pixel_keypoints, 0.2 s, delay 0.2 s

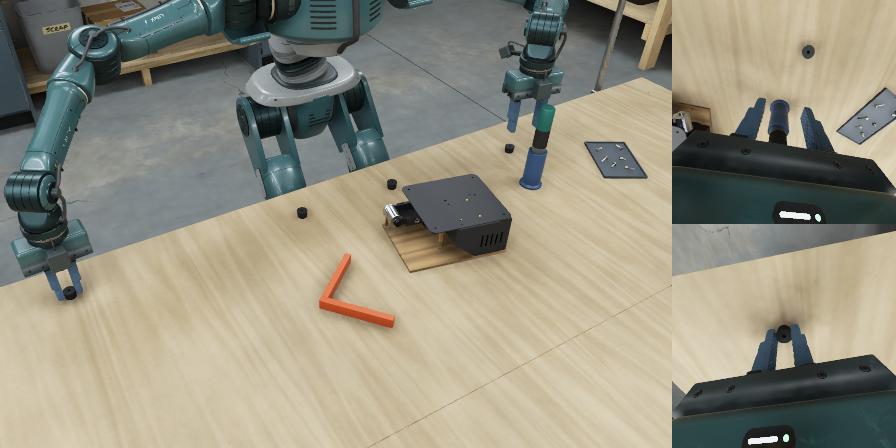R -468 113 1097, 0 78 62, 83 -35 43, 20. L 405 -216 1349, 0 79 62, 95 -20 25, 50. Base. Camera 794, 0 -78 -63

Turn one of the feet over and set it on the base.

R213510496227594500239586492 L698269498698343500672352496 B500500500
